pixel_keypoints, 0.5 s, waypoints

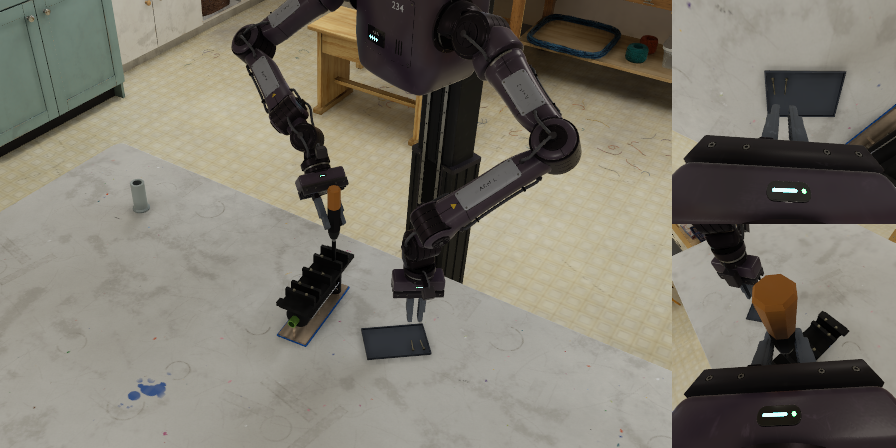R -4 -5 1819, 30 94 -17, -92 24 -32, 28. L 177 205 1784, -1 79 61, -100 2 -4, 12. Base. Camera 1332, 1 -79 -61

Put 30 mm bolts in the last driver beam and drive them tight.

R482425502501497500493499505 L581574500570634500584634500 B500501500
